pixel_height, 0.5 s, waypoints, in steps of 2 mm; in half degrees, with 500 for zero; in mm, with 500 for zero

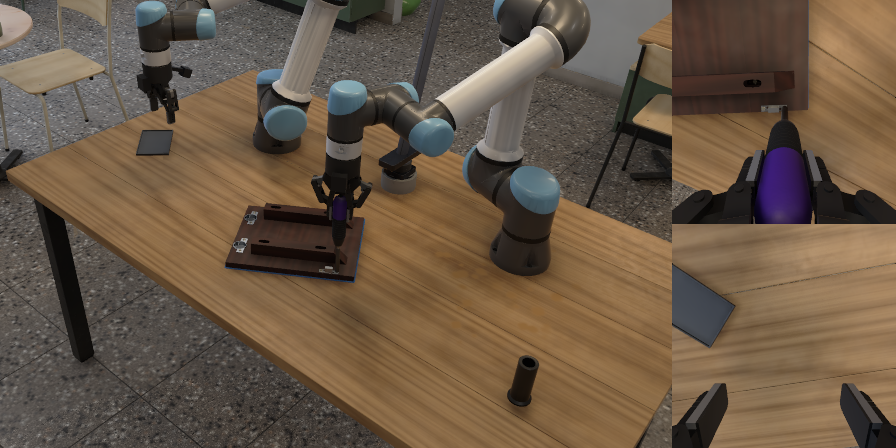R -436 915 1755, 0 100 1, 64 0 -77, 85. L 44 908 1308, -1 100 0, 98 1 -17, 31. Camera 1866, 2 59 81, 100 -4 0

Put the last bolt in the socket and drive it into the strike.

R162112475 L339211476500500500490
